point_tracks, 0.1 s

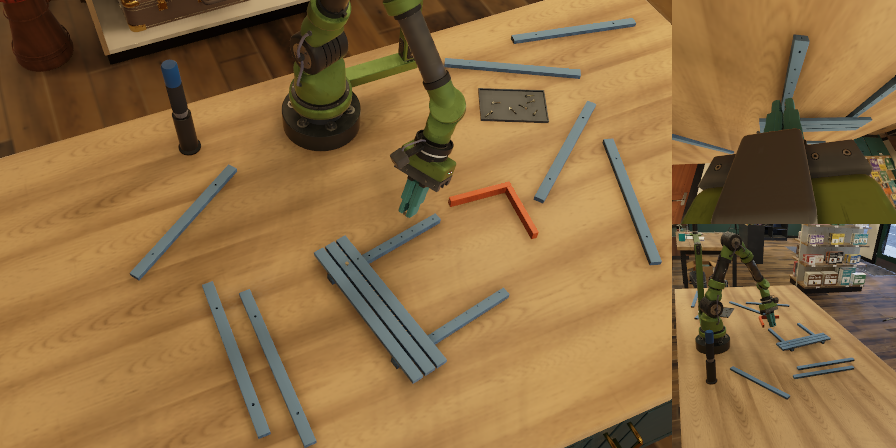R 138 -31 1365, -24 78 57, 77 51 -37, 6. Camera 1171, -1 -57 -82
0: (428.6, 153.2, 1.296)
1: (402.7, 202.9, 1.370)
2: (413.9, 209.9, 1.361)

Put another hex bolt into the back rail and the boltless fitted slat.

0: (423.6, 172.8, 1.286)
1: (390.0, 221.6, 1.350)
2: (400.4, 230.1, 1.339)
